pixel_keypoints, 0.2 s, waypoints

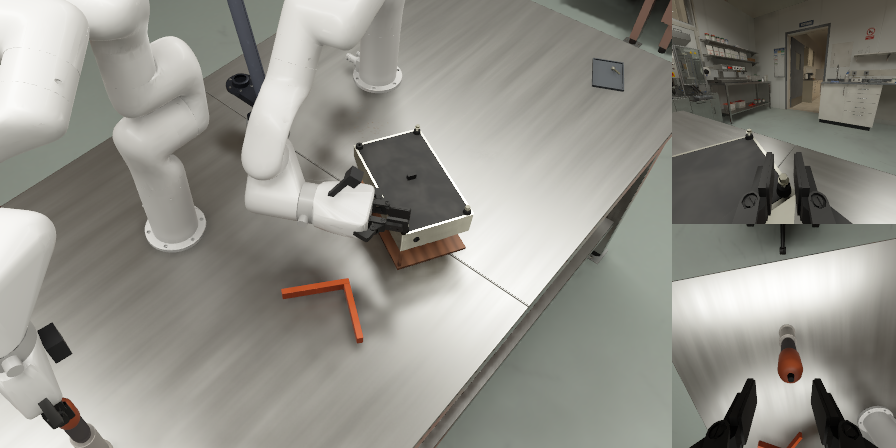R -383 231 859, 0 62 79, -63 -61 48, 55. L 110 -10 1183, 98 18 -13, -22 77 -60, 20. Camera 1065, 0 -62 -79

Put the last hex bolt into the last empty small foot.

R179695500 L494470498
